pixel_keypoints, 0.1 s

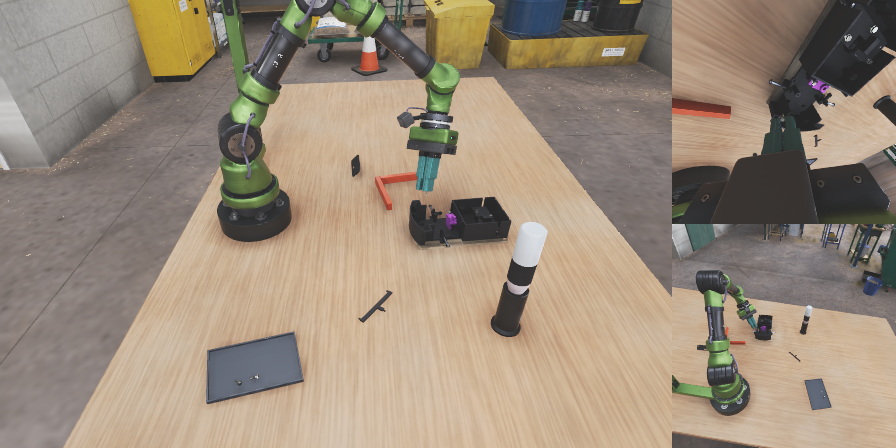R 196 -85 911, -12 97 21, 69 24 -68, 6. Camera 579, -5 -80 -60

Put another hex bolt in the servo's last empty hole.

R609369431597449465604454468
